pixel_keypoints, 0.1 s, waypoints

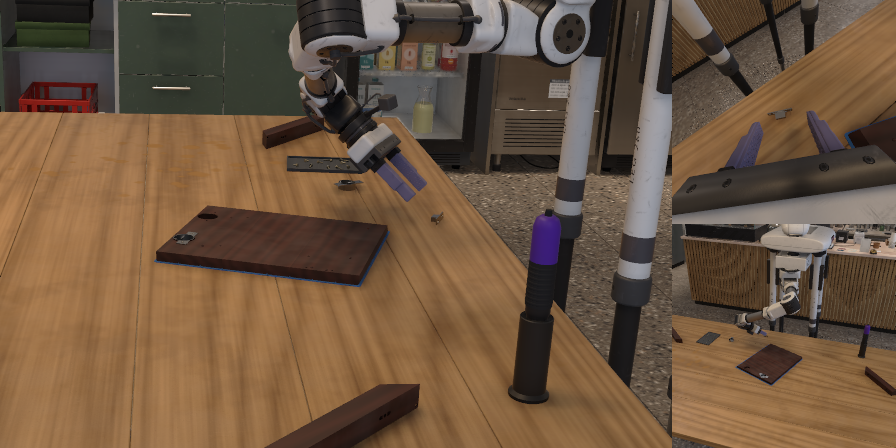R 132 -62 1924, 69 73 -4, -34 28 -90, 62. Base. Camera 591, 5 -95 -31

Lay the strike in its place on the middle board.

R530369501584435502571453502 B500499500
